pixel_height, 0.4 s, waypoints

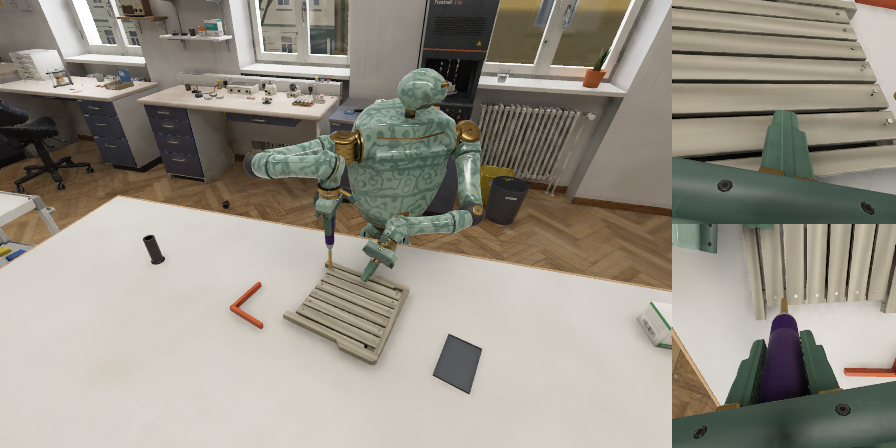R -17 595 807, 1 100 0, -31 0 -95, 30. L 99 776 770, -56 57 -60, -73 0 69, 0. Base. Camera 823, 0 58 81, 100 0 0

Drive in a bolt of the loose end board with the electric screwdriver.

R330227224501499500489 L363277043500500500501 B500500500
